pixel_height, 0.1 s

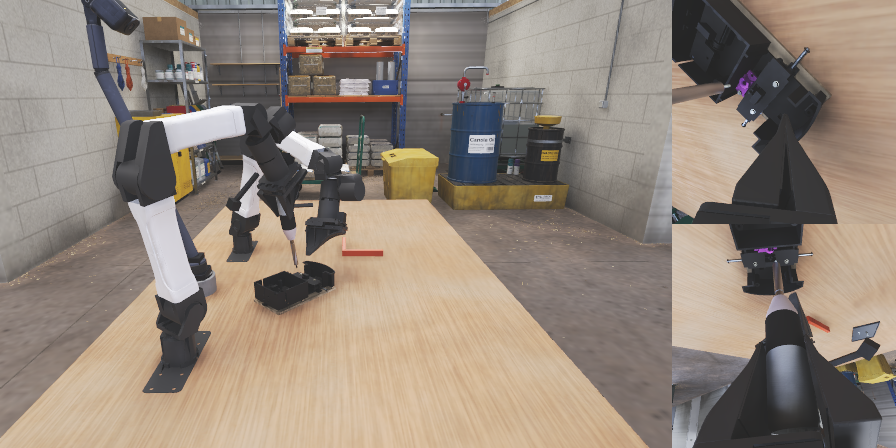R -129 271 964, 32 84 44, -82 0 58, 36. L -78 406 1063, -11 91 -40, 27 41 87, 0. Camera 498, 0 30 96, 100 1 0

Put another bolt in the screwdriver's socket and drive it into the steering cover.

R283213225501500500490 L308251089499500499501
